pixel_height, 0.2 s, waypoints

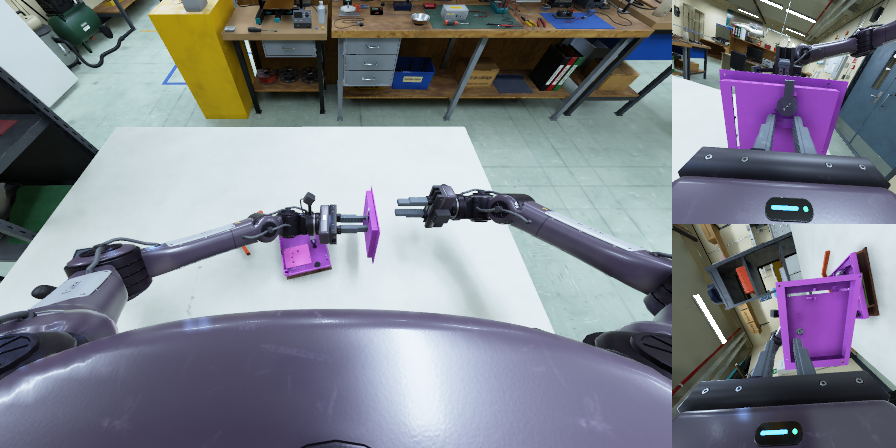R 171 492 331, -100 0 0, 0 97 -23, 26. L 74 545 312, 100 0 0, 0 -23 -97, 25. Base. Head 0 60. Camera 752, 0 87 50, 100 0 0

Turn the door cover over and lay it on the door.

R401206260500500500500 L362223207500500500475 B500500500 E500500
